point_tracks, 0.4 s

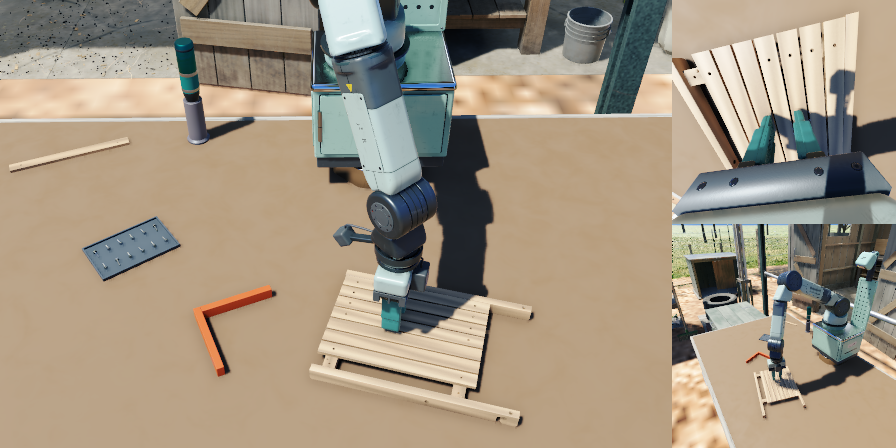R 91 141 1141, 1 74 67, 29 -64 71, 28. Camera 915, 0 -74 -67
0: (396.8, 258.5, 1.061)
1: (389.2, 324.2, 1.124)
2: (396.4, 301.7, 1.159)

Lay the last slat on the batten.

0: (359.0, 232.9, 1.081)
1: (349.5, 299.7, 1.143)
2: (365.6, 276.9, 1.180)
